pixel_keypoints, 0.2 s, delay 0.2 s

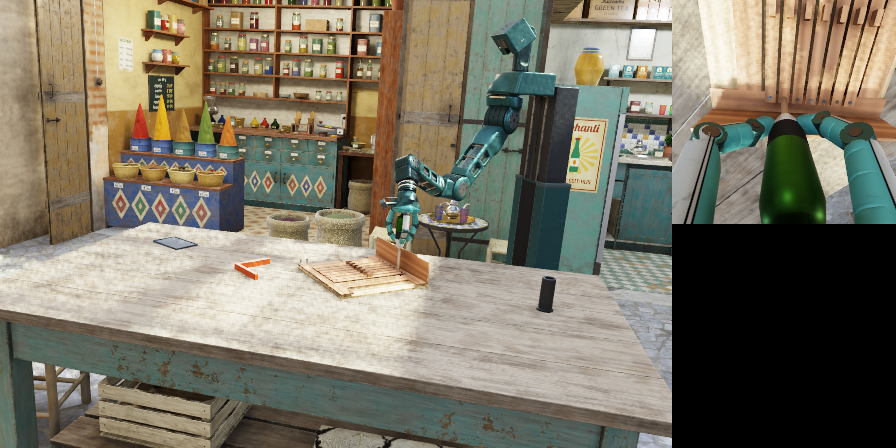R 214 48 1887, -10 96 24, -3 -25 97, 23, tips 0 -19 151, 18 11 151, -17 10 150. Base. Camera 605, 5 -97 -23

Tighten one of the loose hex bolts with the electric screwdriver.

R568470501565525505563521497t502521489i463485474m534493480 B500500500
